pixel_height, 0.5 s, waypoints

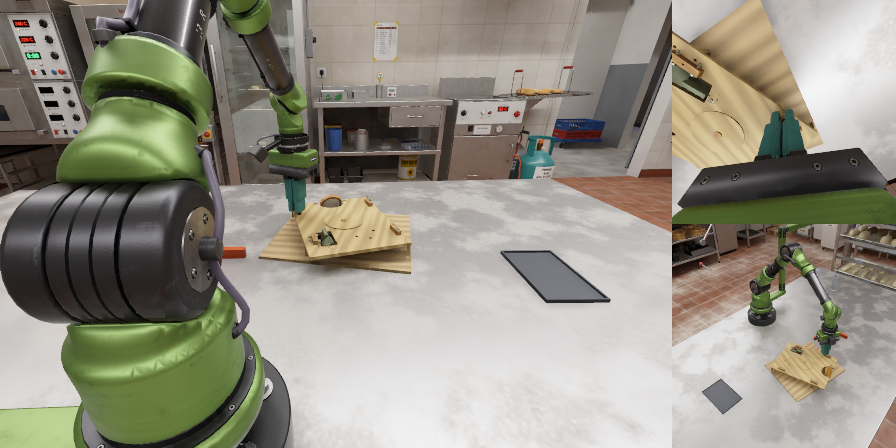R -90 255 642, 0 100 0, -89 0 46, 6. Camera 314, -1 43 90, 100 1 0

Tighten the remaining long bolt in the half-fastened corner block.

R296204059500588500501
